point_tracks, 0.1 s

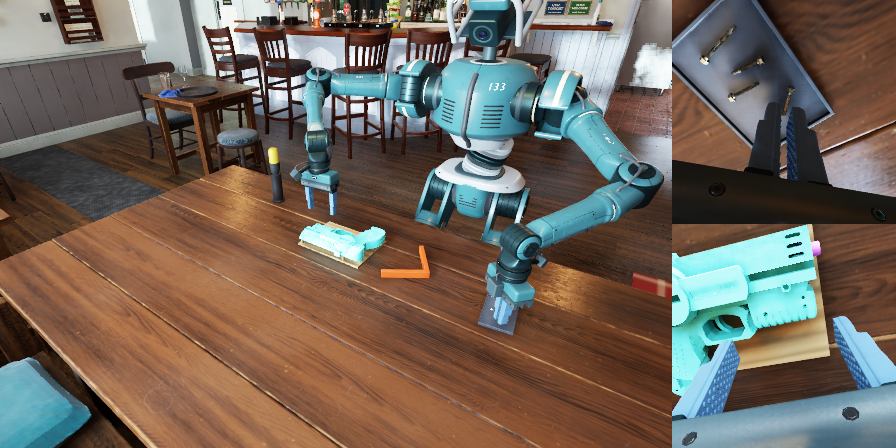R -43 -52 1214, 5 88 47, -81 -24 54, 77. L 385 216 913, 3 86 51, 20 49 -85, 7. Base. Camera 1443, -3 -86 -51
0: (318.2, 169.7, 1.157)
1: (333.7, 209.7, 1.188)
2: (308.9, 203.0, 1.240)
10: (510.4, 274.6, 0.853)
11: (503.5, 319.6, 0.902)
12: (497.0, 311.6, 0.925)
base: (0.000, 0.000, 0.000)

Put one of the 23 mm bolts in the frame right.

0: (318.2, 169.7, 1.157)
1: (333.7, 209.7, 1.188)
2: (309.0, 202.9, 1.240)
10: (510.3, 275.0, 0.853)
11: (503.5, 320.1, 0.902)
12: (496.6, 311.7, 0.926)
